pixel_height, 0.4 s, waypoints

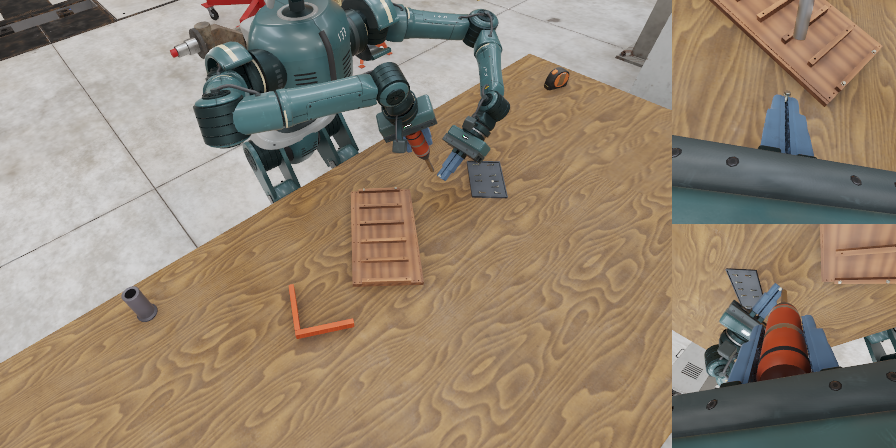R 143 592 725, 36 89 29, -93 38 0, 36. L 233 761 794, -60 65 -47, -57 6 82, 2. Base. Camera 851, -5 76 64, 100 7 0

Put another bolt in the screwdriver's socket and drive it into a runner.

R419143253500500500464 L439173094499494512499 B500500500
